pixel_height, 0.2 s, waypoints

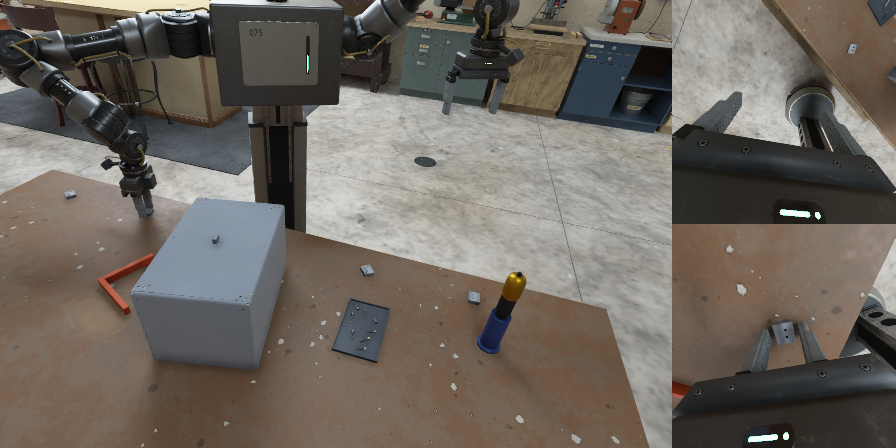R -526 661 951, 0 100 0, -1 0 100, 39. L 331 296 895, 0 100 0, -98 0 -20, 110. Base. Camera 678, 3 58 81, 100 -5 0

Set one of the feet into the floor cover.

R145209014500500500500 L469108381500500500500 B500500500
